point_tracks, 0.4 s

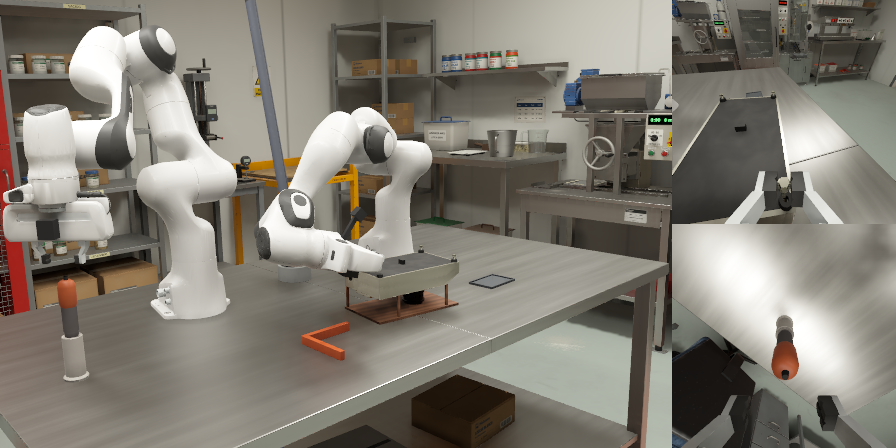R -525 64 1271, 3 98 19, 100 -1 -8, 55. L 93 77 1546, 89 13 44, 42 16 -89, 11. Camera 1297, -3 -98 -19
0: (54.5, 194.3, 1.248)
1: (42.4, 256.5, 1.274)
2: (80.3, 256.1, 1.268)
10: (329.0, 250.1, 1.494)
11: (378.0, 257.2, 1.533)
12: (371.9, 254.5, 1.560)

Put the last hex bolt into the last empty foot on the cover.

0: (54.5, 194.3, 1.248)
1: (42.4, 256.4, 1.274)
2: (80.3, 256.0, 1.268)
10: (329.8, 254.4, 1.494)
11: (377.9, 260.6, 1.538)
12: (373.8, 258.9, 1.556)
